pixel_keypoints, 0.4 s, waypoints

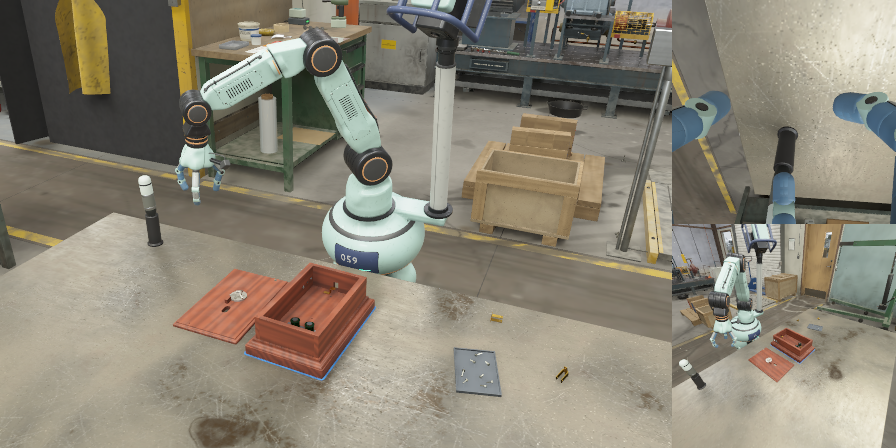R -381 -92 1676, -9 81 58, -83 26 -50, 80, tips 0 -50 147, 40 23 147, -41 23 147. Base. Camera 907, 2 -89 -45

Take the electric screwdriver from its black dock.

R334370521354425510323431523t500510500i494497500m506496500 B500500500
